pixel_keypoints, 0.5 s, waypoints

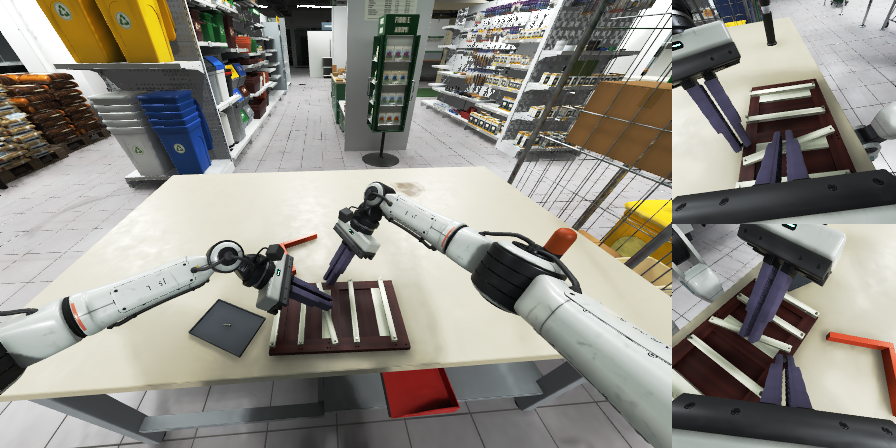R -16 149 618, -47 83 30, -49 -53 69, 6. L -24 193 554, 75 50 44, 6 61 -79, 8. Base. Head -4 38. Camera 530, 0 -79 -61

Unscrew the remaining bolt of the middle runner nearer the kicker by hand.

R515527500495582504492575495 L448589504489627498489608509 B500500500
